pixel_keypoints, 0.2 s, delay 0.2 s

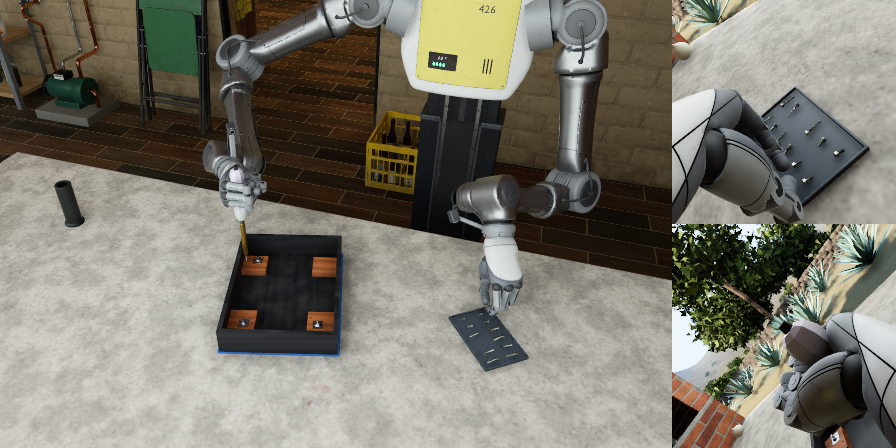R -140 -65 1162, 88 25 -40, -47 49 -73, 0, tips 23 65 114, 22 44 70, 6 43 70, -11 39 65. L 315 170 1178, -4 81 58, -15 -58 80, 0, tips 18 -39 123, 19 -62 124, 7 -46 80, -11 -43 71. Base. Camera 863, 0 -81 -59

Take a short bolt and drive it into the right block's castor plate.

R385435503434451503428458503t501504498i500506492m501507494r499507492 L662554500648616500652626500t500500500i500500500m500500500r500500499
